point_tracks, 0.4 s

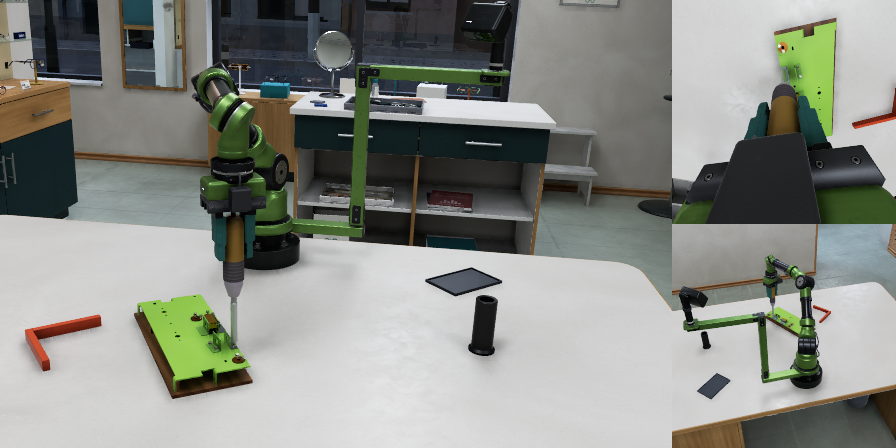R -167 43 1171, -4 95 31, -91 10 -41, 35. Camera 612, 4 -95 -31
0: (232.0, 177.7, 1.134)
1: (248.7, 247.3, 1.182)
2: (216.2, 251.1, 1.159)

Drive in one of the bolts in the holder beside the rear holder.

0: (232.3, 178.9, 1.135)
1: (238.8, 249.6, 1.176)
2: (226.9, 251.0, 1.167)
